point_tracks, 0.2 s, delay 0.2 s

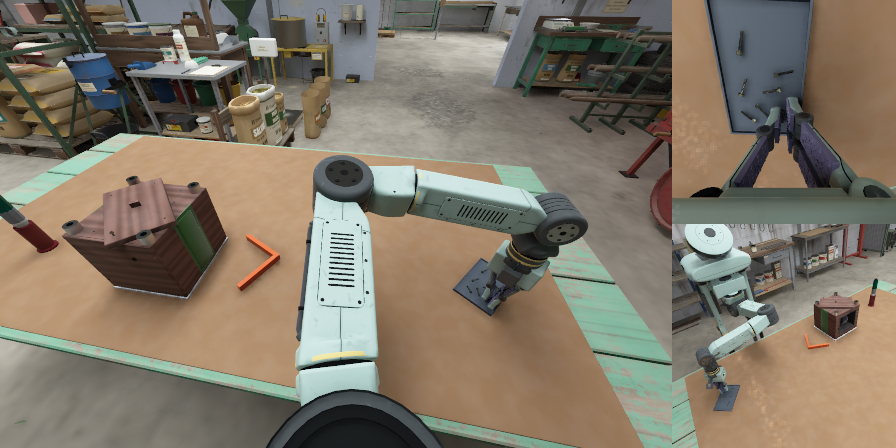R 367 171 597, 0 73 68, 69 49 -53, 6. Base. Head 10 43. Camera 554, 0 -73 -68
0: (515.7, 263.9, 0.515)
1: (485.3, 292.0, 0.603)
2: (496.5, 299.1, 0.590)
base: (0.000, 0.000, 0.000)
head: (0.170, 0.751)

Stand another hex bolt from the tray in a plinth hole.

0: (534.2, 277.5, 0.484)
1: (499.7, 305.0, 0.573)
2: (511.3, 312.9, 0.559)
head: (0.171, 0.750)
